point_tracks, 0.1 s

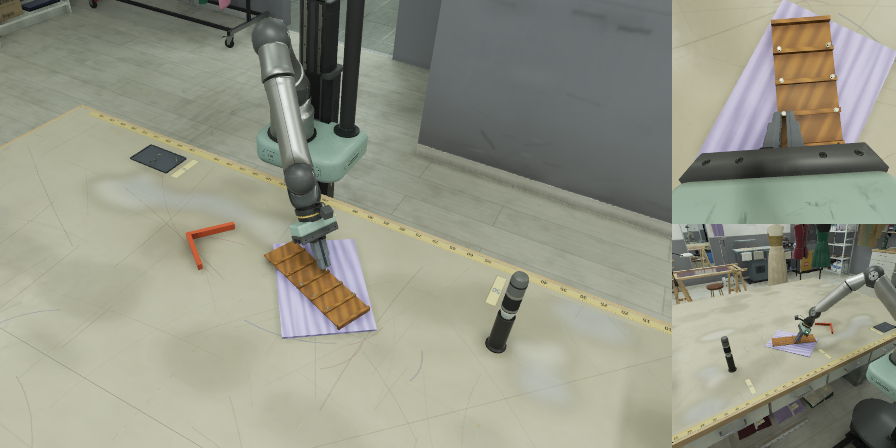R -31 98 1415, 25 93 26, -76 35 -54, 6. Base. Camera 1030, 5 -76 -65
0: (310.4, 217.4, 1.383)
1: (326.8, 260.1, 1.422)
2: (318.7, 264.1, 1.408)
base: (0.000, 0.000, 0.000)

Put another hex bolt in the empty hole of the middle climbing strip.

0: (310.4, 218.3, 1.385)
1: (325.8, 261.4, 1.422)
2: (319.6, 264.5, 1.411)
